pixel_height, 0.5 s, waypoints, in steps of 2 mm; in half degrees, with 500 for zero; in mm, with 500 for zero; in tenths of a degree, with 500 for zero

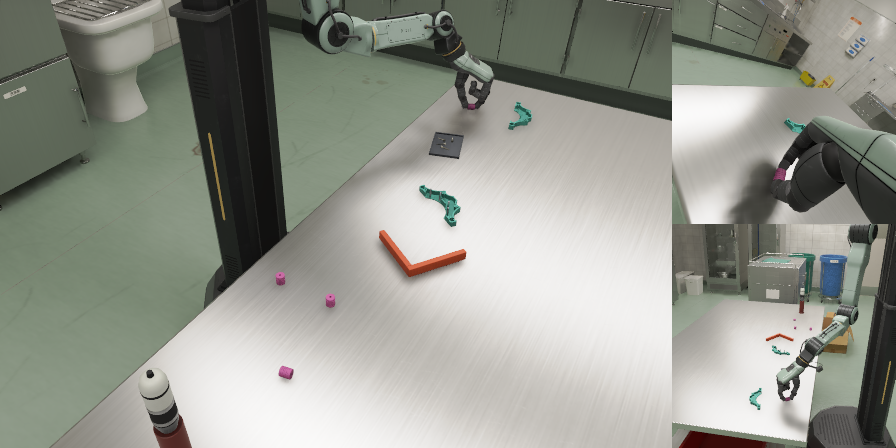R 385 761 1503, 0 100 1, 99 0 -13, 5, tips 20 39 148, 21 74 149, 8 54 76, -14 52 68. Base. Camera 1542, -1 63 78, 100 1 0

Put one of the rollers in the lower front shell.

R471099395500500500495t501508498i501493498m500501500r500499500 B500500500
